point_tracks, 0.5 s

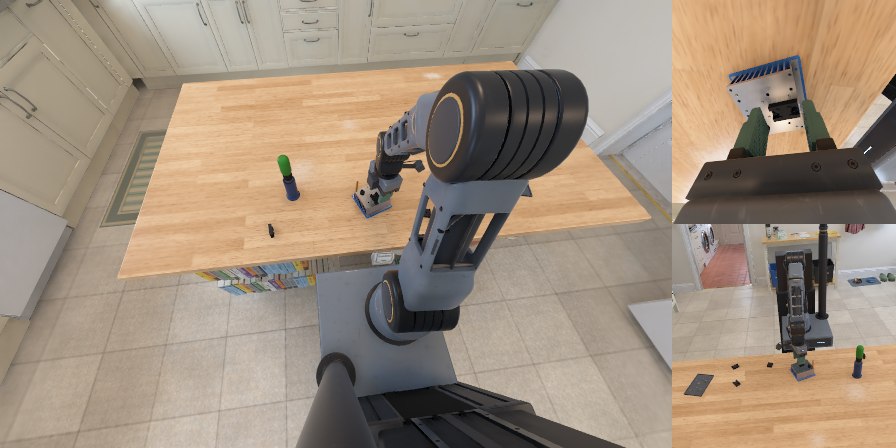R 139 -101 707, 0 46 89, 39 82 -42, 44. Base. Camera 654, 0 -47 -88
0: (386.7, 164.8, 0.600)
1: (374.3, 183.4, 0.721)
2: (384.0, 198.8, 0.693)
base: (0.000, 0.000, 0.000)

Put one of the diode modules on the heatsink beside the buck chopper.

0: (410.3, 152.7, 0.587)
1: (400.3, 172.8, 0.709)
2: (397.9, 189.2, 0.681)
